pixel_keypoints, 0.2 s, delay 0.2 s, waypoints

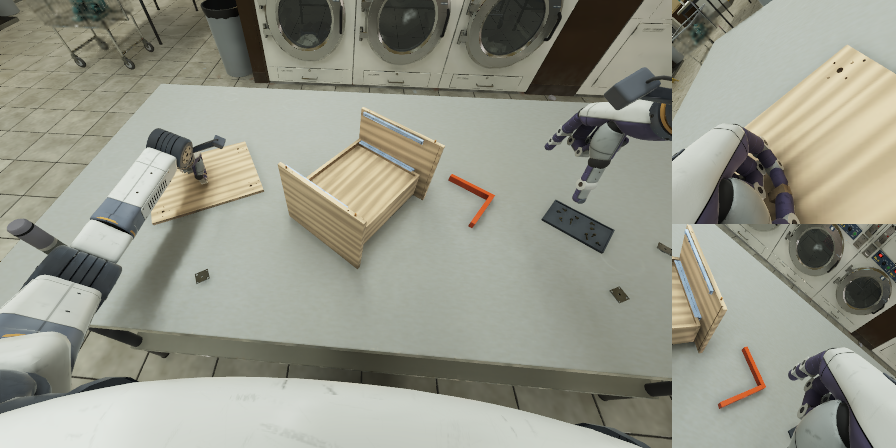R 365 -90 435, 0 58 81, 8 -81 58, 72, tips 15 -12 123, 15 105 124, 6 44 74, -10 40 66, -21 39 60. L -396 -137 824, 0 58 81, 40 75 -53, 0, tips 18 -37 105, 20 -55 106, 6 -45 63, -10 -43 56, -21 -42 51. Base. Camera 591, 0 -58 -81

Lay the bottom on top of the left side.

R791305502737443505715388498t500500500i500500501m500500500r500500500l500500500 L350378487367430488366424488t503481488i503516491m500500500r500500500l500501501 B500500500
